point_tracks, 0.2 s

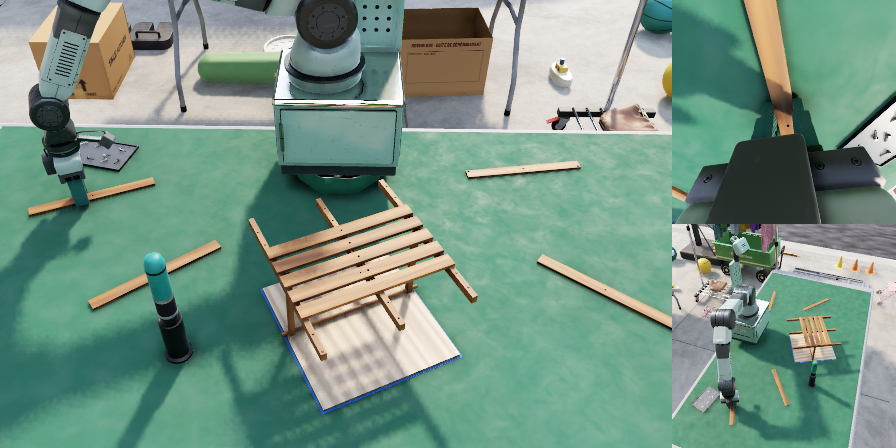R -549 -62 1380, 0 73 68, -39 -63 67, 23. Camera 910, 0 -73 -68
0: (63.5, 148.9, 1.298)
1: (80.8, 200.3, 1.365)
2: (78.3, 188.3, 1.394)

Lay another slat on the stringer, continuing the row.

0: (63.9, 147.1, 1.293)
1: (80.5, 195.5, 1.368)
2: (79.3, 189.9, 1.381)
